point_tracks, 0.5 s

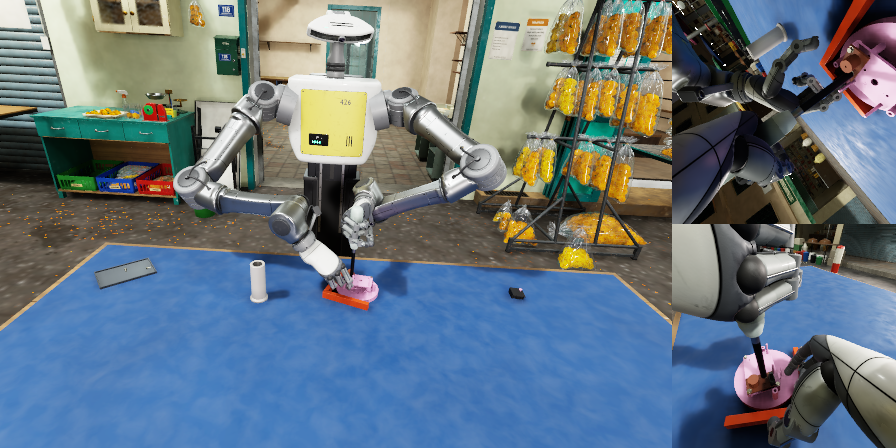R 7 153 1043, 24 60 76, 67 46 -58, 43, tips 12 11 131, 16 92 133, 6 47 80, -11 43 71. L 88 46 950, 43 50 -75, 90 -25 35, 0, tips 19 -51 133, 17 -65 134, 7 -41 77, -10 -36 71. Base. Camera 628, 5 -90 -43
0: (326.5, 254.4, 0.951)
1: (330.0, 271.3, 1.061)
2: (345.0, 283.4, 1.024)
3: (0.012, 0.011, 0.131)
4: (0.016, 0.092, 0.133)
5: (0.006, 0.047, 0.080)
6: (-0.011, 0.043, 0.071)
10: (347.8, 218.1, 1.041)
11: (372.4, 239.8, 0.954)
12: (365.6, 241.9, 0.947)
13: (0.019, -0.051, 0.133)
14: (0.017, -0.065, 0.134)
15: (0.007, -0.041, 0.077)
16: (-0.010, -0.036, 0.071)
base: (0.000, 0.000, 0.000)

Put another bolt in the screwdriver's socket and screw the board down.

0: (326.5, 254.4, 0.951)
1: (330.1, 271.3, 1.061)
2: (345.1, 283.4, 1.024)
3: (0.012, 0.010, 0.130)
10: (347.8, 218.2, 1.041)
11: (372.4, 239.9, 0.954)
12: (365.6, 242.0, 0.947)
13: (0.019, -0.054, 0.132)
14: (0.017, -0.062, 0.133)
15: (0.007, -0.042, 0.074)
16: (-0.011, -0.040, 0.066)
